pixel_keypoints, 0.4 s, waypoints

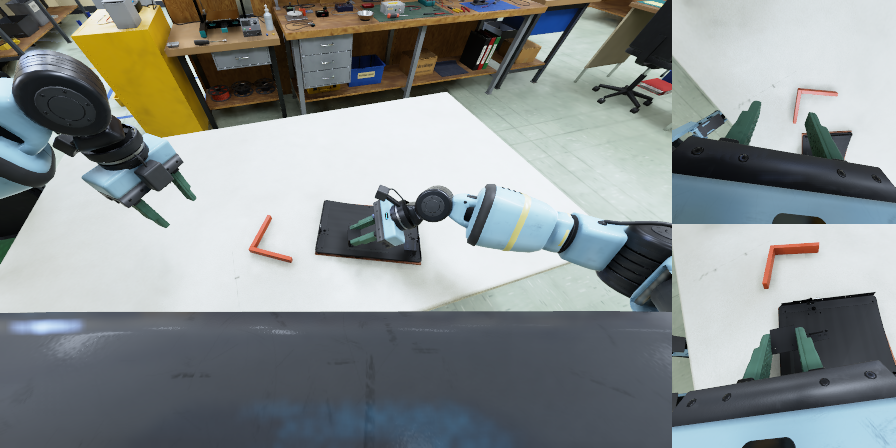R 52 28 588, -75 35 56, 0 -85 53, 31. L -308 -32 429, 0 56 83, 40 -76 51, 60. Base. Head 0 56. Camera 1363, 0 -56 -83

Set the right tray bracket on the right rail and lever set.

R547506548505531539506511531 L291399501355452500323497500
